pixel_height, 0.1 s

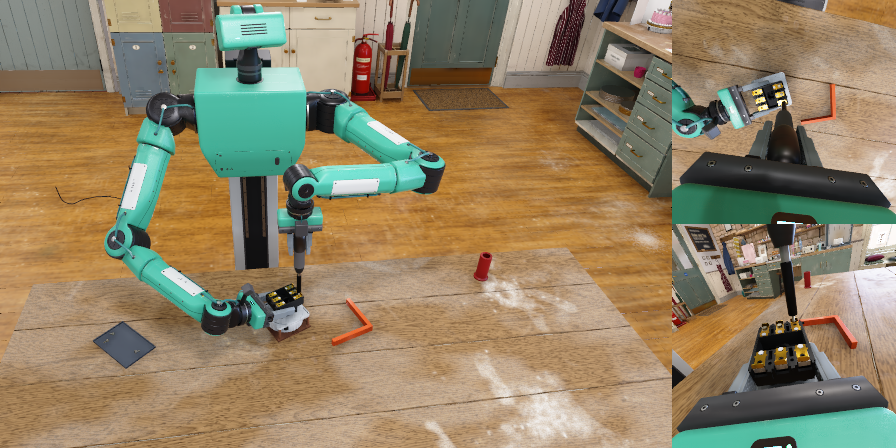R -94 1083 1114, 79 26 56, 58 0 -81, 66. L -51 890 1119, 0 100 1, 99 0 17, 34. Base. Camera 1166, 3 58 81, 100 -5 0

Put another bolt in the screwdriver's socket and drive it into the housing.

R282302084500500501490 L298249274500500500491 B500500500
